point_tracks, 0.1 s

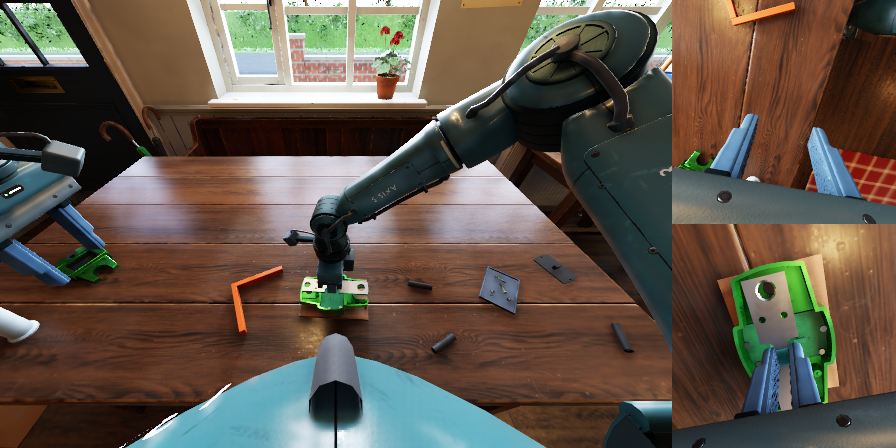R -9 141 523, 0 73 68, 6 -68 73, 11. L -350 45 298, 1 73 68, 0 68 -73, 48. Base. Head 0 43. Camera 523, 0 -73 -68
0: (330.7, 250.3, 0.441)
1: (330.8, 289.6, 0.511)
2: (331.8, 277.8, 0.534)
10: (-27.0, 178.8, 0.217)
11: (48.3, 279.3, 0.273)
12: (92.7, 238.3, 0.323)
base: (0.000, 0.000, 0.000)
head: (-0.001, 0.752)

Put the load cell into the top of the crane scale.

0: (330.7, 251.2, 0.444)
1: (331.0, 287.9, 0.519)
2: (331.6, 280.4, 0.534)
10: (-27.3, 178.8, 0.217)
11: (48.2, 279.3, 0.273)
12: (92.7, 238.3, 0.323)
